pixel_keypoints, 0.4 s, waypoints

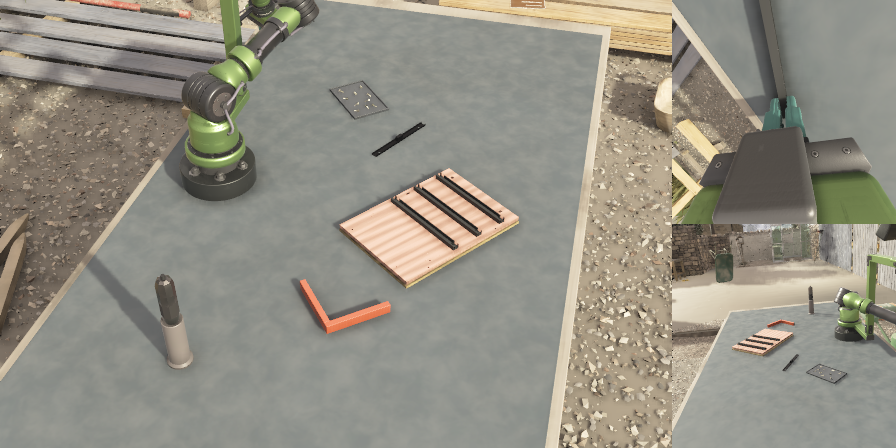R -184 -513 2374, 7 46 88, 74 57 -36, 10. Camera 1203, -2 -75 -66

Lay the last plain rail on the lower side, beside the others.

R427167492430209491435214493
